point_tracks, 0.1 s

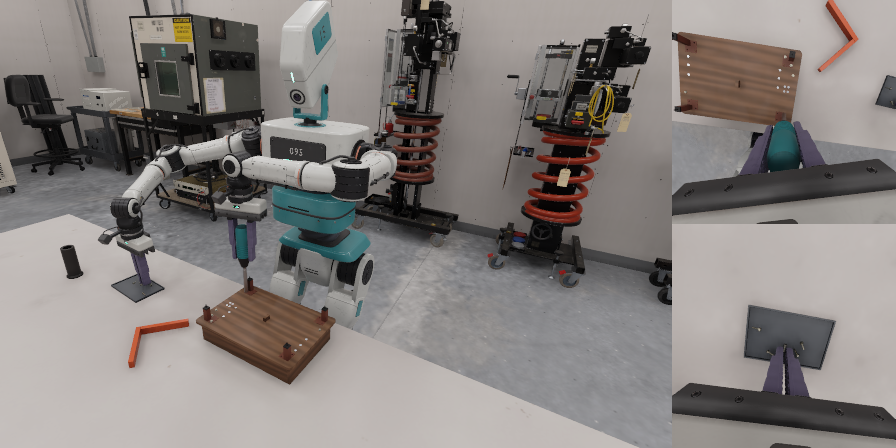R -626 184 1193, 0 90 44, -84 -24 49, 5. L -258 86 1022, -4 92 39, -97 -13 20, 37. Base. Camera 687, 4 -92 -40
0: (135.3, 247.3, 1.140)
1: (146.3, 280.3, 1.187)
2: (141.8, 277.9, 1.199)
10: (240.5, 214.0, 0.975)
11: (233.7, 252.3, 1.027)
12: (252.4, 255.3, 1.016)
base: (0.000, 0.000, 0.000)

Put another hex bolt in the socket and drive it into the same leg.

0: (135.3, 247.9, 1.140)
1: (146.5, 281.0, 1.187)
2: (141.6, 278.3, 1.200)
10: (240.7, 215.3, 0.976)
11: (239.9, 254.3, 1.026)
12: (246.4, 255.3, 1.022)
